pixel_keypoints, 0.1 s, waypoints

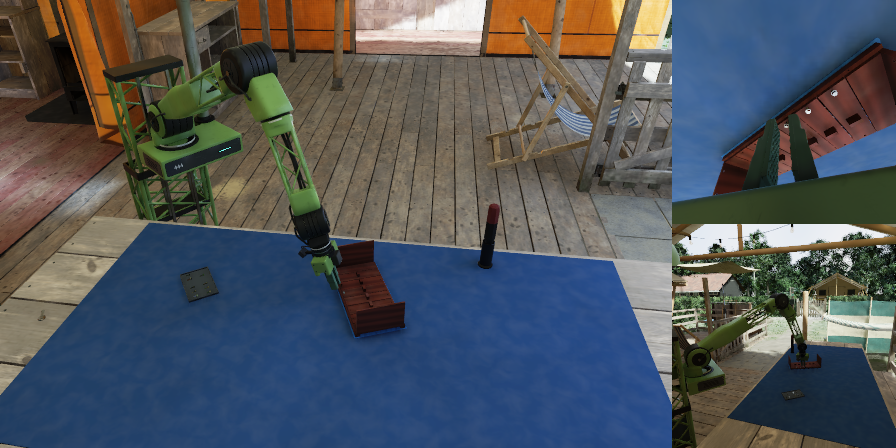R 2 196 1610, 29 83 47, 27 -55 80, 14. Base. Camera 1097, -3 -83 -56

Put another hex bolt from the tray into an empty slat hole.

R474531495478585497481571503 B500500500
